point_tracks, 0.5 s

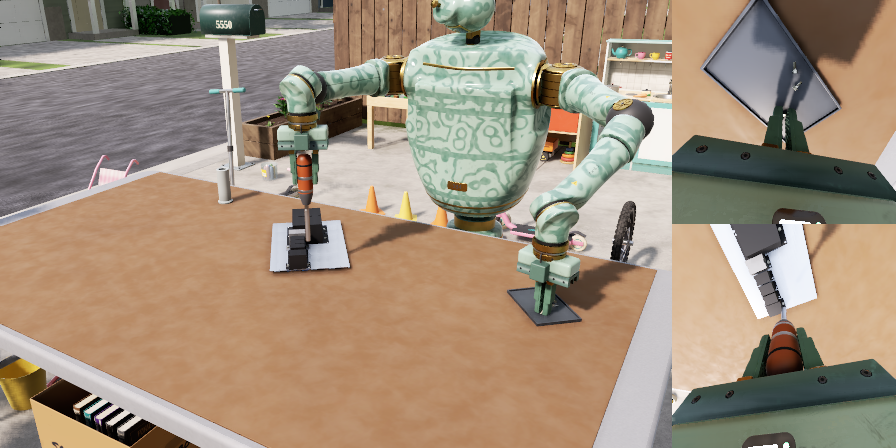R -71 -104 1434, 3 93 36, 100 -1 -5, 35. L 427 172 1280, 2 93 37, 71 25 -66, 6. Base. Camera 662, -3 -93 -37
0: (301.7, 126.2, 1.391)
1: (292.4, 177.9, 1.436)
2: (316.2, 177.5, 1.433)
10: (548.3, 253.4, 1.235)
11: (548.2, 308.5, 1.272)
12: (536.3, 304.2, 1.289)
base: (0.000, 0.000, 0.000)

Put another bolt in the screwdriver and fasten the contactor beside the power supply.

0: (301.8, 126.0, 1.391)
1: (300.0, 177.5, 1.435)
2: (308.7, 177.4, 1.434)
10: (546.8, 254.4, 1.230)
11: (547.8, 310.1, 1.264)
12: (534.0, 305.1, 1.284)
